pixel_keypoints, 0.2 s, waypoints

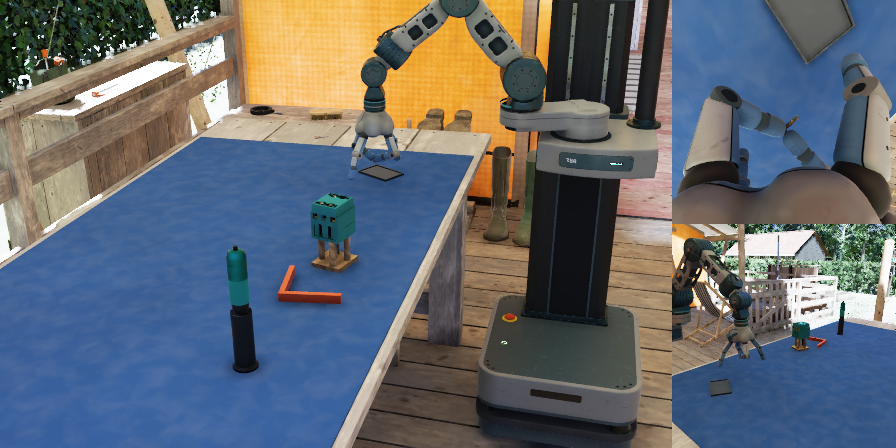R 108 -162 2251, 3 92 40, 75 25 -62, 3, tips 0 -11 127, 98 0 155, 0 12 127, -97 0 156. Base. Camera 823, -3 -92 -40

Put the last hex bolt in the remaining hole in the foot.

R537350500536411499540413501t500503498i500500500m500496497r499500500 B615500499
